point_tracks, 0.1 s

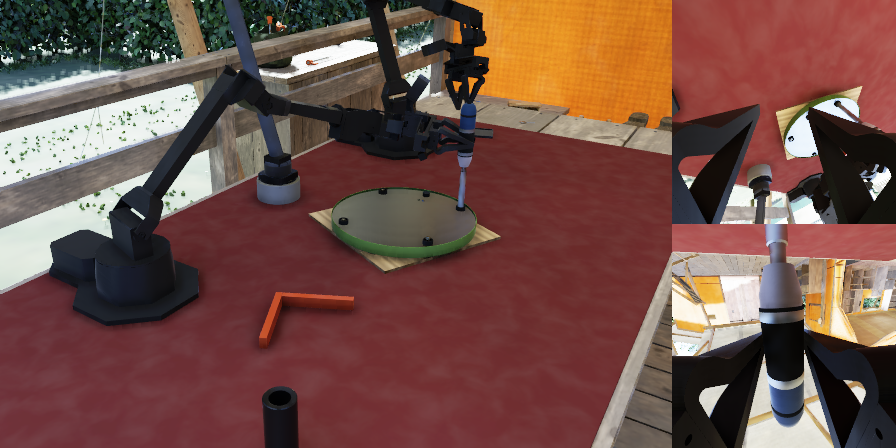R 270 -169 1310, 96 21 -18, 26 -41 87, 31. L 300 -285 1532, -9 99 9, 31 11 -94, 44. Camera 589, 0 -90 -43
0: (409.8, 128.9, 1.332)
1: (466.8, 143.5, 1.288)
2: (468.7, 135.9, 1.332)
10: (466.4, 51.9, 1.521)
11: (467.8, 102.4, 1.502)
12: (454.5, 104.0, 1.562)

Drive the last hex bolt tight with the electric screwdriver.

0: (410.1, 127.8, 1.331)
1: (467.1, 142.2, 1.288)
2: (468.9, 135.3, 1.329)
10: (466.3, 52.0, 1.521)
11: (467.8, 102.4, 1.502)
12: (454.5, 104.1, 1.562)
